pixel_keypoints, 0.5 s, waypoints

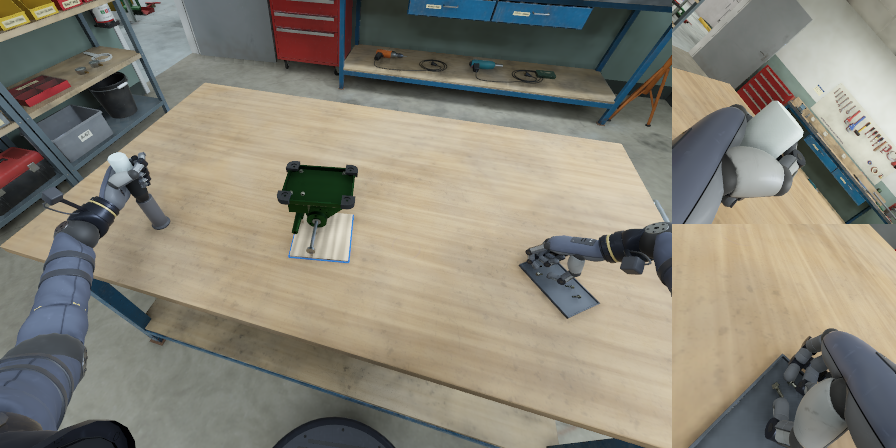R 498 121 720, -19 74 64, -64 -59 49, 10, tips 18 30 106, 18 65 108, 7 44 74, -10 40 66, -21 39 60. L -438 -147 714, 84 -45 29, 54 73 -43, 0, tips 35 -62 104, 19 -35 74, 5 -36 75, -9 -31 72, -20 -28 70. Base. Head 7 50. Camera 636, 0 -64 -77

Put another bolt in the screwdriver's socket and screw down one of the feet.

R734525508705583508693570508t500499500i499500500m500500500r500500499l500500499 L264440497319413500317406500t498488493i500491477m501492477r499489475l499488474 B500500500
